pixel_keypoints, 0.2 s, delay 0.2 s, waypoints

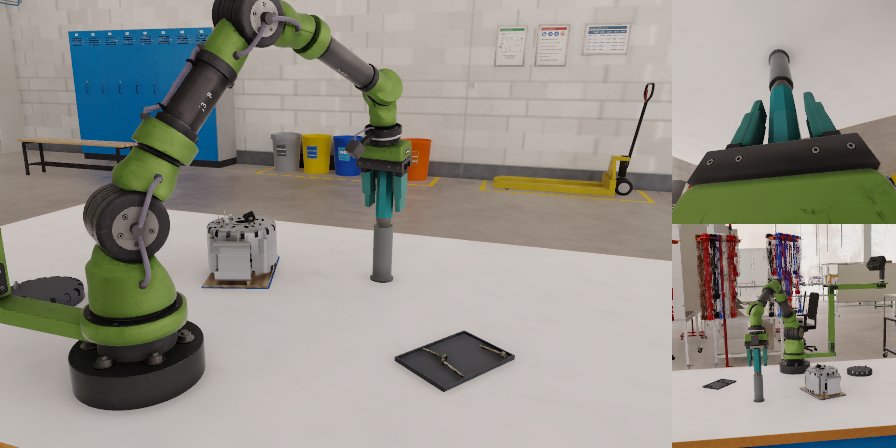R 96 -45 1016, 6 90 43, -87 -16 47, 54. Camera 383, 1 -97 -26

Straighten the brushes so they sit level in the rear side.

R547353483566448482532441483
